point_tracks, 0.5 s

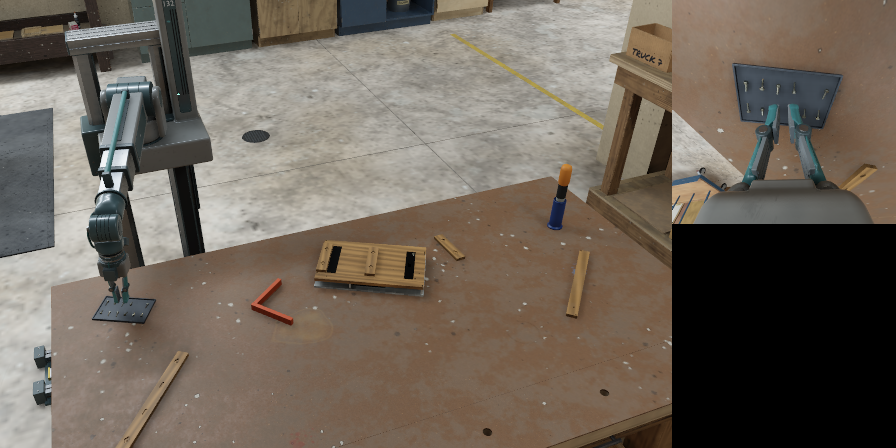R -587 198 1783, -2 82 57, 100 0 2, 11. Base. Camera 1209, -2 -83 -56
0: (112.4, 260.7, 1.714)
1: (114.6, 295.4, 1.782)
2: (125.9, 295.4, 1.783)
base: (0.000, 0.000, 0.000)

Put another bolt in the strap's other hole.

0: (107.2, 267.3, 1.723)
1: (111.0, 301.7, 1.791)
2: (122.1, 301.7, 1.790)
